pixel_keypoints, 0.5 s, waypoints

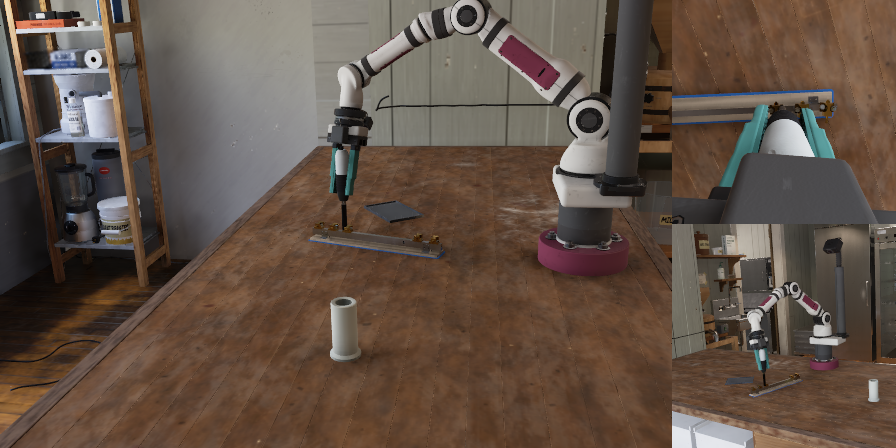R 12 -77 1501, -11 99 10, -81 -15 57, 30. Camera 516, -4 -95 -31

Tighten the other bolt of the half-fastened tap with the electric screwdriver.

R511364501509446506501444494
